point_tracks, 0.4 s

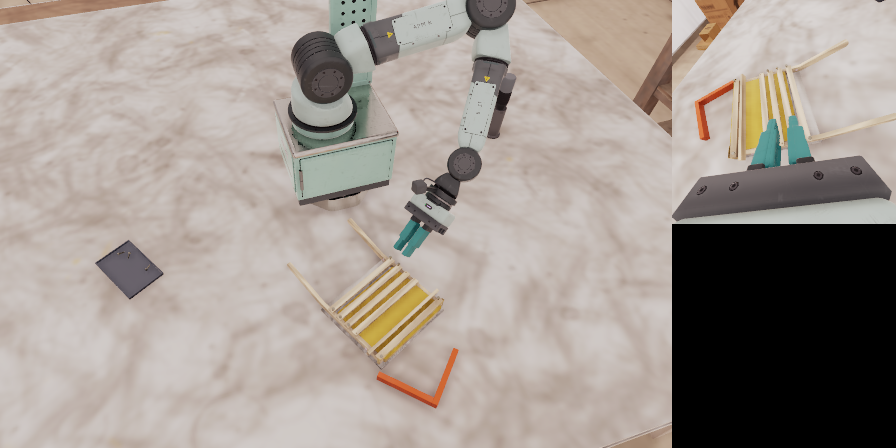R 152 54 1106, -56 81 17, -65 -56 52, 15. Camera 1010, 0 -62 -78
0: (435.0, 203.3, 1.086)
1: (408.8, 251.8, 1.097)
2: (397.5, 242.7, 1.116)

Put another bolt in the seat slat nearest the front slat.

0: (424.2, 199.6, 0.991)
1: (396.8, 253.3, 1.002)
2: (386.6, 244.3, 1.027)
